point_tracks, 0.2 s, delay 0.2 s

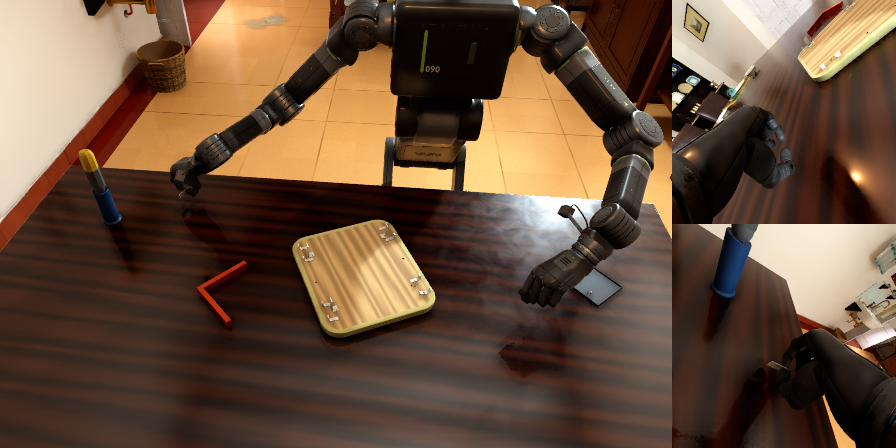R -417 -88 1438, -11 68 73, -82 -47 32, 0, tips 18 39 106, 20 51 108, 7 45 63, -10 43 56, -22 42 51. L 424 168 1094, -16 83 54, 90 -10 42, 4, tips 18 -33 106, 19 -61 108, 6 -44 74, -10 -40 66, -22 -40 59. Base. Camera 943, -1 -73 -68
0: (181.4, 158.7, 1.351)
1: (188.7, 193.2, 1.435)
2: (183.4, 190.0, 1.441)
3: (0.018, 0.039, 0.106)
4: (0.020, 0.051, 0.108)
5: (0.007, 0.045, 0.063)
6: (-0.010, 0.043, 0.056)
7: (-0.022, 0.042, 0.051)
10: (556.0, 257.2, 1.030)
11: (538.0, 300.9, 1.099)
12: (529.7, 302.8, 1.089)
13: (0.018, -0.033, 0.106)
14: (0.019, -0.061, 0.108)
15: (0.006, -0.044, 0.074)
16: (-0.010, -0.040, 0.066)
17: (-0.022, -0.040, 0.059)
base: (0.000, 0.000, 0.000)

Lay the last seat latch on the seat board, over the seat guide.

0: (182.9, 158.5, 1.350)
1: (190.0, 193.3, 1.434)
2: (184.8, 190.2, 1.440)
3: (0.020, 0.044, 0.103)
4: (0.020, 0.046, 0.105)
7: (-0.021, 0.041, 0.052)
10: (555.2, 256.2, 1.030)
11: (537.1, 299.9, 1.100)
12: (528.6, 301.6, 1.090)
